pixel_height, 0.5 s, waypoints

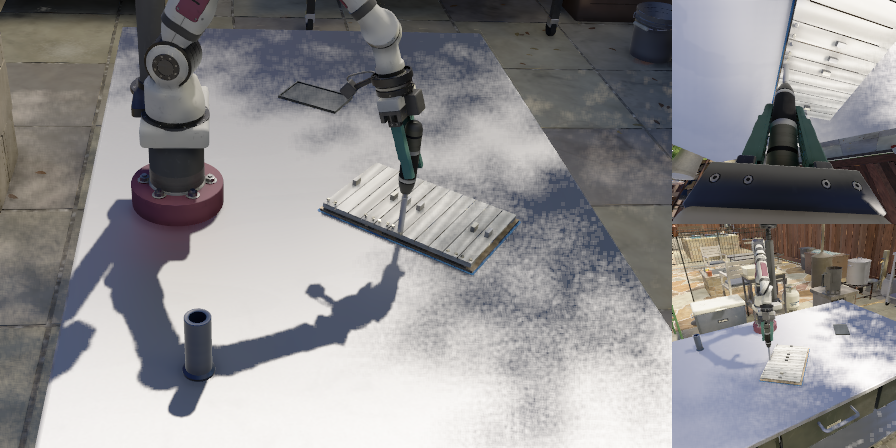R 184 767 1331, 31 94 -14, 42 0 91, 31. Camera 925, 4 56 83, 100 -7 0

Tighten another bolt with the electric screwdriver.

R411167154500500500469
